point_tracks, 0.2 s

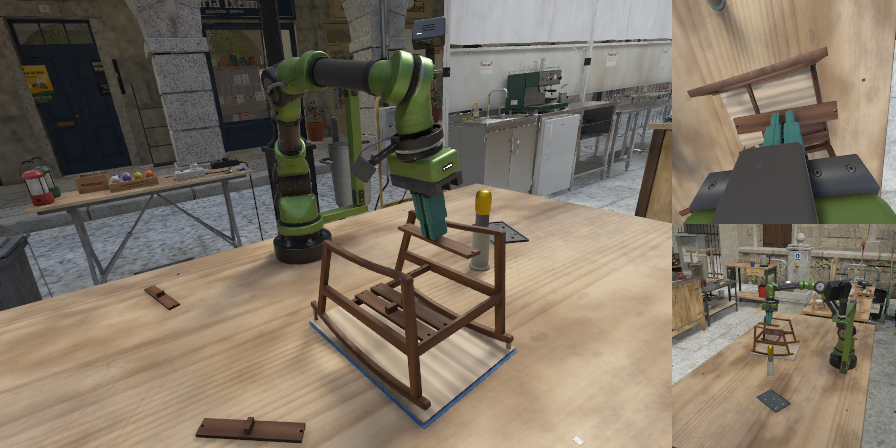R 150 6 527, 28 85 44, 49 26 -83, 7. Camera 416, -9 -93 -35
0: (418.8, 153.1, 0.475)
1: (426.5, 224.4, 0.538)
2: (439.1, 229.1, 0.516)

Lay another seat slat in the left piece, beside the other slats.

0: (406.4, 184.0, 0.476)
1: (416.3, 251.4, 0.538)
2: (426.0, 255.4, 0.522)
